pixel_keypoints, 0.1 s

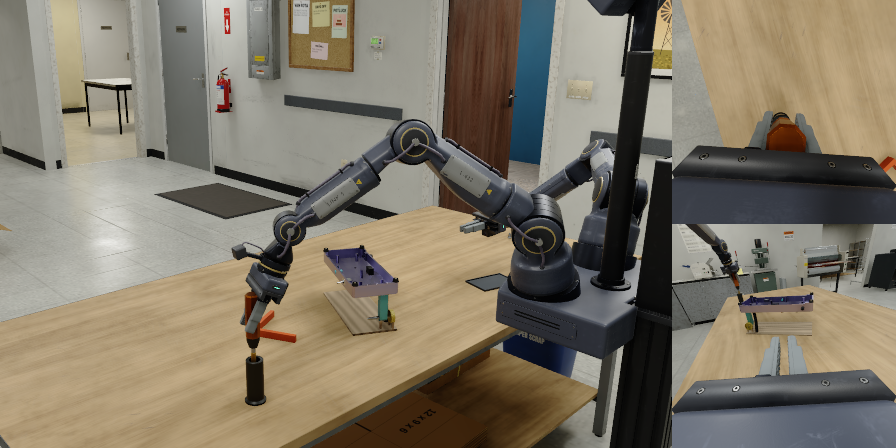R 410 16 2107, -88 24 -42, -47 -24 85, 10. L -187 212 1419, -40 91 10, -39 -27 88, 29. Base. Camera 793, 1 -96 -28

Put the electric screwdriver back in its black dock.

R656493500631509498623503502 L434585505411657496413663514
